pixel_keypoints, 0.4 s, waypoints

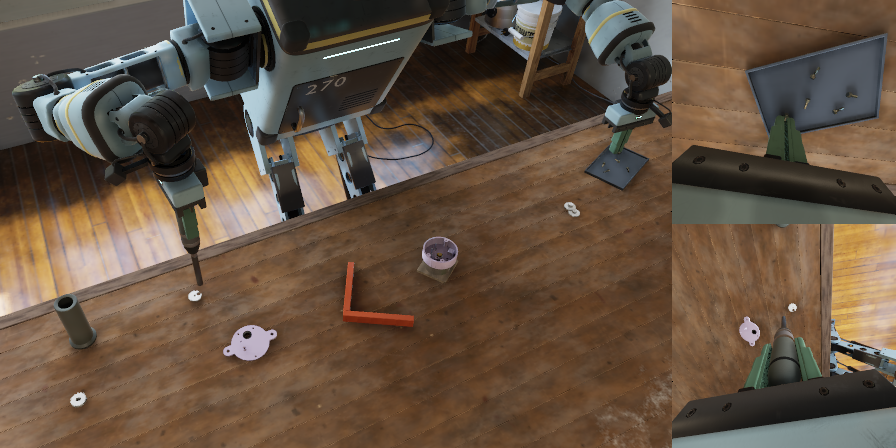R -247 0 1029, -1 69 72, -52 -62 59, 31. L 686 -187 1518, -1 70 72, -93 25 -26, 2. Base. Camera 1727, 1 -70 -72

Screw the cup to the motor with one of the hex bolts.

R354417492369504501364494483 L795324500773387500782382501 B500500500
